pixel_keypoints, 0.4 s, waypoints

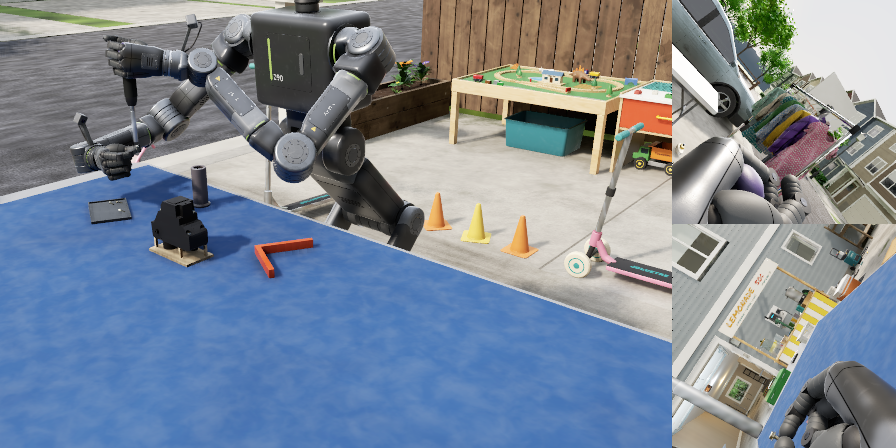R -464 -173 1710, 97 -14 -18, -12 37 -92, 0, tips 18 41 106, 19 54 107, 7 43 69, -10 41 62, -21 40 56. L -526 -407 1656, -87 -28 41, 47 -21 86, 0, tips 36 -63 103, 20 -36 69, 5 -35 69, -9 -31 65, -22 -31 60. Base. Camera 1423, 0 -93 -38

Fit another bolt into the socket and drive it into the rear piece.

R259401500307387502303392498t500500500i500499499m500500499r500500500l500500500 L307251493281235505273235507t499498499i501491486m500490493r499489490l500491489 B500501500
